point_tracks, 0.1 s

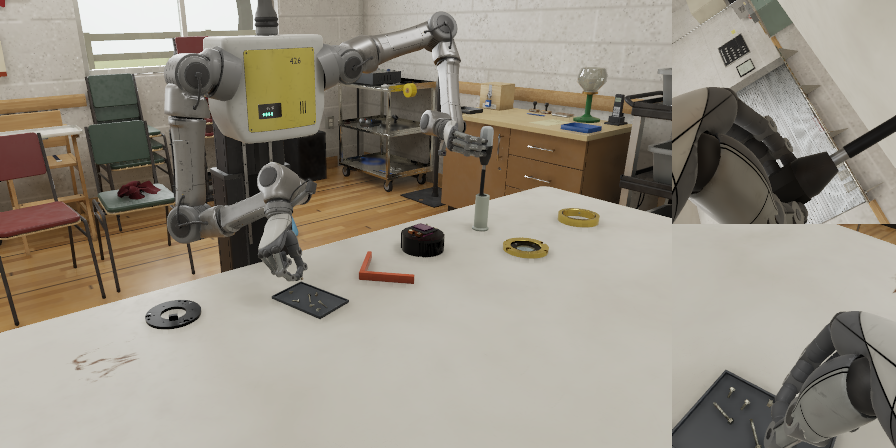R -84 120 1204, 46 88 15, -50 39 -77, 0, tips 19 45 122, 20 56 123, 7 49 68, -11 46 60. L 417 -211 1539, 83 29 -48, 55 -28 79, 27, tips 15 -28 134, 25 -71 135, 7 -72 135, -11 -71 131. Base. Camera 583, -2 -94 -35
0: (271.2, 229.7, 1.186)
1: (299.6, 275.2, 1.212)
2: (294.5, 279.5, 1.197)
3: (0.019, 0.045, 0.122)
4: (0.020, 0.056, 0.123)
5: (0.007, 0.049, 0.068)
6: (-0.011, 0.046, 0.060)
10: (443.8, 138.8, 1.596)
11: (486.1, 146.5, 1.557)
12: (480.4, 149.4, 1.520)
13: (0.015, -0.028, 0.134)
14: (0.025, -0.071, 0.135)
15: (0.007, -0.072, 0.135)
16: (-0.011, -0.071, 0.131)
base: (0.000, 0.000, 0.000)

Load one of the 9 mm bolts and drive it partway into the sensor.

0: (268.5, 229.9, 1.171)
1: (301.0, 272.1, 1.205)
2: (297.1, 277.1, 1.189)
3: (0.019, 0.052, 0.118)
4: (0.021, 0.050, 0.120)
5: (0.007, 0.048, 0.068)
10: (438.7, 132.3, 1.569)
11: (480.9, 139.5, 1.526)
12: (477.3, 140.6, 1.499)
13: (0.012, -0.058, 0.124)
14: (0.023, -0.054, 0.130)
15: (0.006, -0.062, 0.132)
16: (-0.011, -0.066, 0.130)
